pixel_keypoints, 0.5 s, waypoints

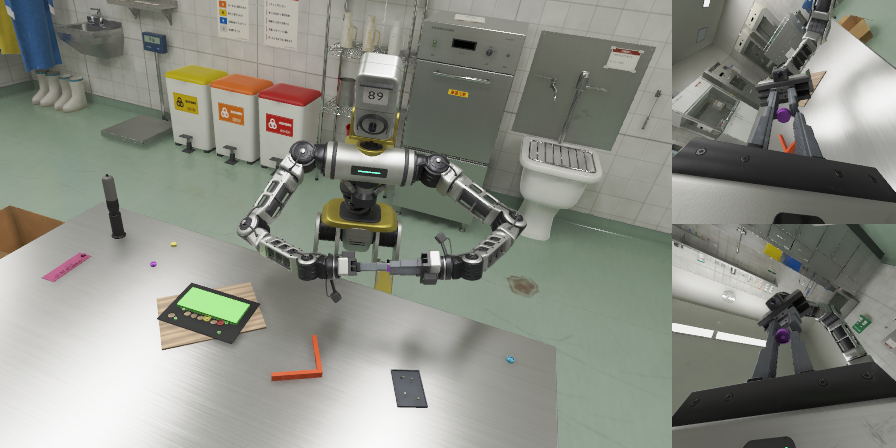R 129 118 1264, 100 -2 -8, 8 13 99, 19. L 159 121 1262, -100 2 8, 7 52 85, 28. Base. Camera 986, 9 -84 -53

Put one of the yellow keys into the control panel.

R464558494507573511506568502 L639575484596589500596592496 B500500500
